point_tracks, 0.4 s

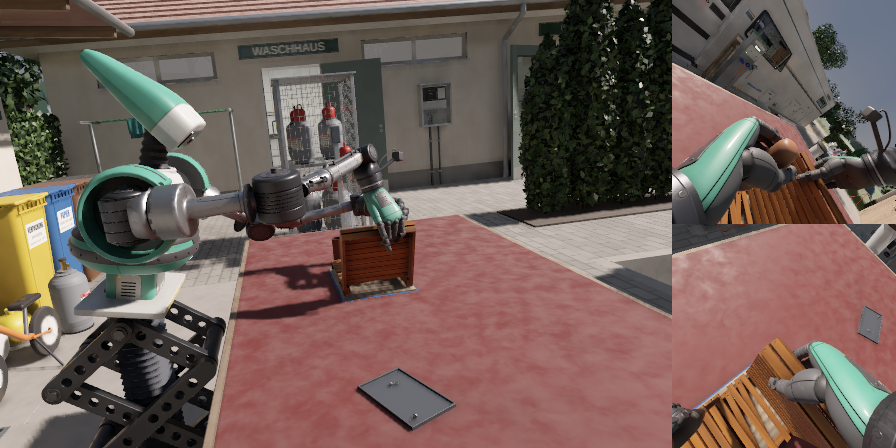R 141 31 1209, 5 76 65, 53 53 -66, 0, tips 28 45 124, 19 67 122, 3 48 125, -13 55 121, -28 103 103. L 159 -37 1319, -9 26 -96, -99 8 12, 17, tips 15 -30 125, 21 -62 126, 4 -63 125, -13 -63 121, -27 -68 110. Base. Camera 481, -9 -97 -22
0: (389.9, 198.6, 1.130)
1: (386.5, 232.7, 1.215)
2: (391.1, 236.9, 1.202)
3: (0.028, 0.045, 0.124)
4: (0.019, 0.067, 0.122)
5: (0.003, 0.048, 0.125)
6: (-0.013, 0.055, 0.121)
7: (-0.028, 0.103, 0.103)
10: (389.5, 201.0, 1.435)
11: (383.8, 210.5, 1.322)
12: (396.9, 209.5, 1.317)
13: (0.015, -0.030, 0.125)
14: (0.021, -0.062, 0.126)
15: (0.004, -0.063, 0.125)
16: (-0.013, -0.063, 0.121)
17: (-0.027, -0.068, 0.110)
base: (0.000, 0.000, 0.000)

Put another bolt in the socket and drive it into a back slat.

0: (390.0, 198.7, 1.129)
1: (387.2, 233.1, 1.213)
2: (391.8, 237.2, 1.200)
3: (0.022, 0.087, 0.097)
4: (0.020, 0.055, 0.120)
5: (0.006, 0.035, 0.118)
6: (-0.012, 0.052, 0.119)
10: (394.2, 201.3, 1.445)
11: (391.1, 209.2, 1.330)
12: (400.0, 208.6, 1.327)
13: (0.015, -0.031, 0.124)
14: (0.021, -0.062, 0.125)
17: (-0.028, -0.065, 0.109)
